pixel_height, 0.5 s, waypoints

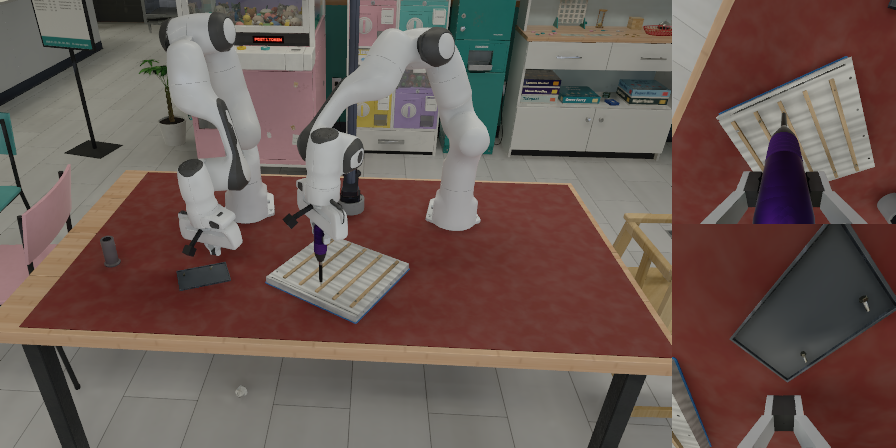R -357 904 1353, 12 99 4, -89 8 46, 0. L -39 775 1238, -4 100 -2, -53 -1 85, 35. Camera 973, 0 51 86, 100 0 0

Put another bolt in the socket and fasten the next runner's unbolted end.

R210255041492460512501 L320233200500500500490
